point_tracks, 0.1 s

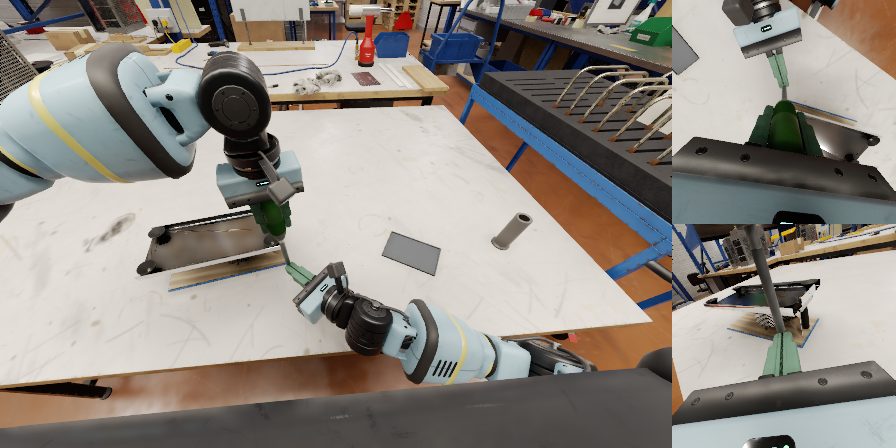R -98 102 508, -74 -36 56, 65 -57 50, 1. L -108 -3 402, 0 65 76, -94 27 -23, 30. Base. Camera 540, 0 -65 -76
0: (330.3, 297.2, 0.440)
1: (288.0, 271.4, 0.502)
2: (295.0, 265.1, 0.513)
10: (256.9, 164.2, 0.311)
11: (260.5, 225.0, 0.396)
12: (288.5, 217.6, 0.407)
base: (0.000, 0.000, 0.000)

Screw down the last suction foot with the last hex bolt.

0: (330.4, 297.1, 0.439)
1: (288.2, 271.0, 0.502)
2: (294.8, 265.0, 0.512)
10: (256.0, 164.6, 0.310)
11: (268.6, 224.3, 0.397)
12: (279.3, 219.1, 0.405)
